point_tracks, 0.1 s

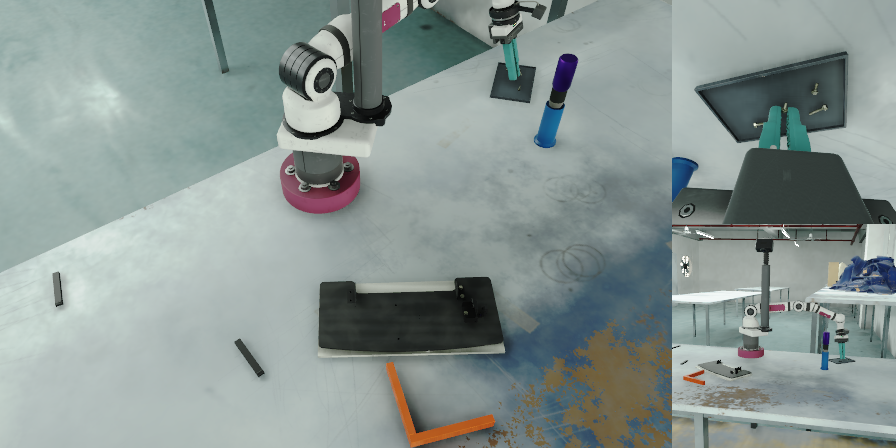R 446 -377 1388, 32 75 57, 62 -63 47, 6. Camera 857, -6 -65 -76
0: (506.2, 26.4, 1.319)
1: (510.7, 74.9, 1.382)
2: (515.6, 69.7, 1.395)

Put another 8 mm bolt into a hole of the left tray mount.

0: (501.4, 28.2, 1.303)
1: (502.5, 77.8, 1.367)
2: (508.1, 74.5, 1.374)
